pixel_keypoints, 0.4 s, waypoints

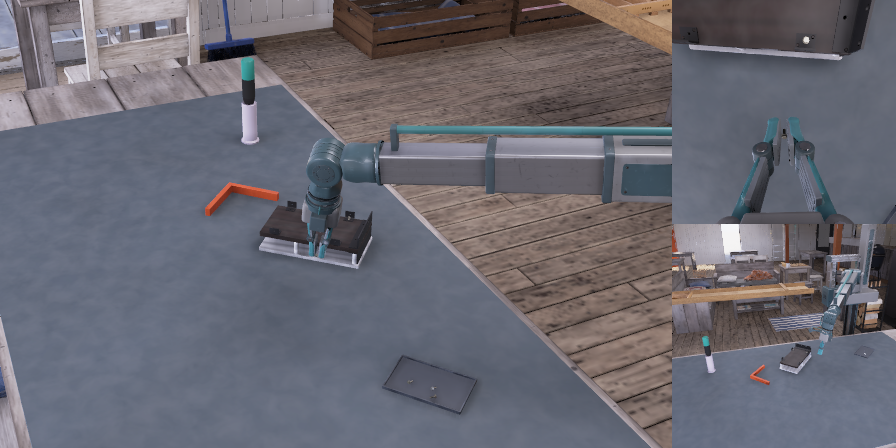R -37 50 1799, -9 72 68, 98 20 -8, 6. Base. Camera 1097, 2 -84 -54

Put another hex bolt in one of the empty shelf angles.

R455412557447486543456489542 B500500500
